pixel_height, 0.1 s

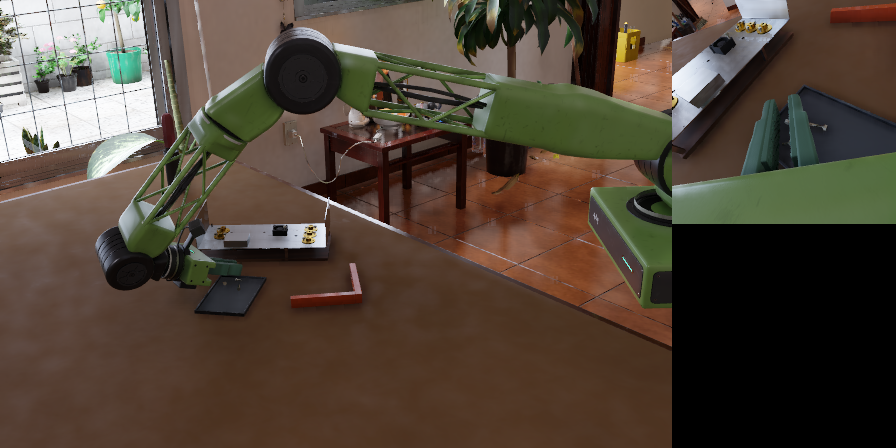R -219 696 1431, 76 38 53, 57 0 -82, 12. Base. Camera 725, -2 39 92, 100 4 0

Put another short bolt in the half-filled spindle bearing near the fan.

R237264039500509500500 B500500500
